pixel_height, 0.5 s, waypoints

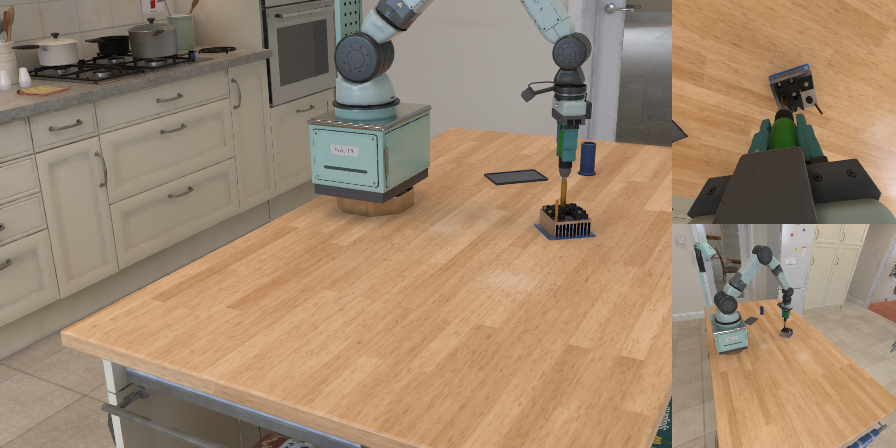R 489 469 1702, 0 100 0, -1 0 -100, 35. Camera 642, -1 34 94, 100 4 0

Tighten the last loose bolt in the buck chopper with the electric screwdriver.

R565156164500500500490
